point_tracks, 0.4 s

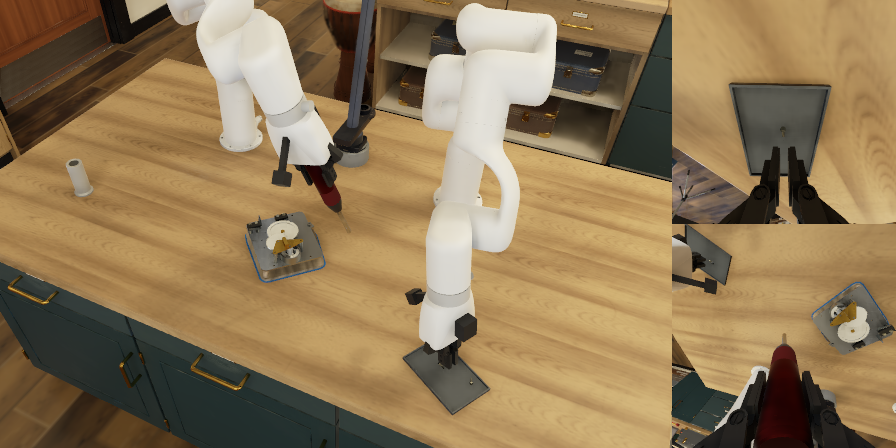R -33 -98 1102, 32 62 71, -87 -9 48, 36. L 213 246 1100, 10 83 55, 82 -38 42, 8. Camera 1739, 0 -74 -68
0: (294.0, 124.5, 1.017)
1: (330.3, 172.2, 1.089)
2: (305.0, 170.7, 1.116)
10: (447.3, 304.9, 1.034)
11: (452.5, 349.1, 1.106)
12: (441.6, 356.1, 1.094)

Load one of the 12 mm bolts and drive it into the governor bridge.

0: (293.8, 123.9, 1.016)
1: (326.6, 171.4, 1.092)
2: (308.4, 170.4, 1.111)
10: (446.6, 309.3, 1.040)
11: (452.0, 352.8, 1.112)
12: (440.7, 360.1, 1.100)
